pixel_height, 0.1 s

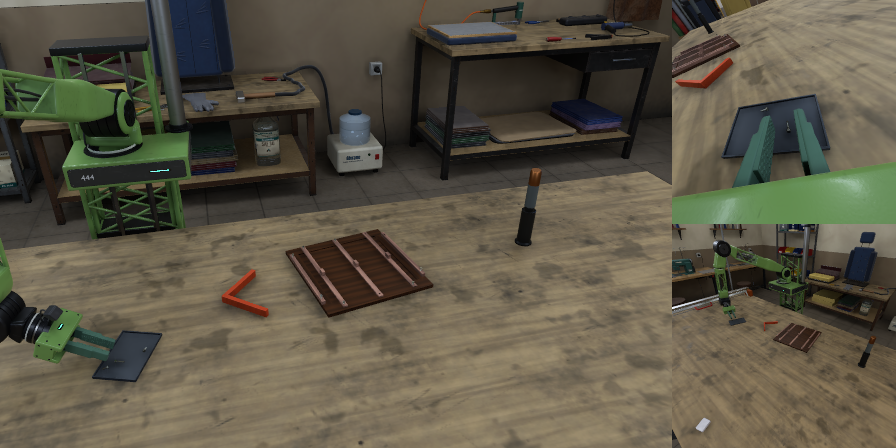R -487 837 908, 92 39 -1, -1 0 -100, 26. Base. Camera 874, 0 50 87, 100 1 0

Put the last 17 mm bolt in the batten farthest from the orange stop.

R111351035500500500500 B500500500
